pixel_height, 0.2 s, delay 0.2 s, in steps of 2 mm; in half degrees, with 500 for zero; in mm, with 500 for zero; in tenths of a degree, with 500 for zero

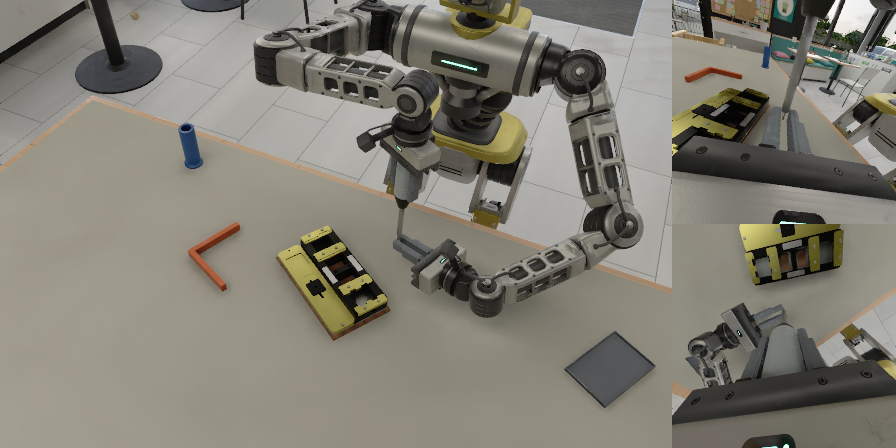R 128 781 813, 0 100 0, -55 0 83, 38. L 135 931 805, -68 12 72, 73 0 69, 10. Base. Camera 1799, 0 74 68, 100 0 0

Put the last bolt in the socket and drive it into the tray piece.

R401180516500500500490 L408248434500500500506 B500500500
